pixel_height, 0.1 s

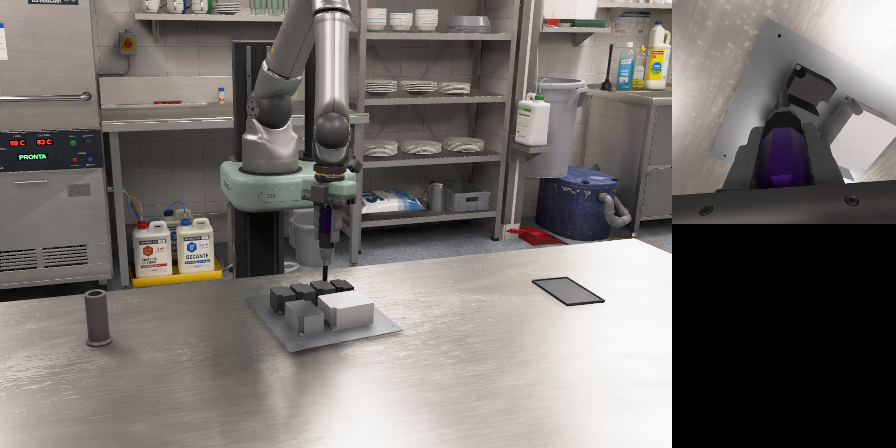R -12 447 1406, -3 100 -8, 83 -2 -56, 31. Base. Camera 595, 0 29 96, 100 -2 0

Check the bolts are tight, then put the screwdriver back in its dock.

R326235146500493500469
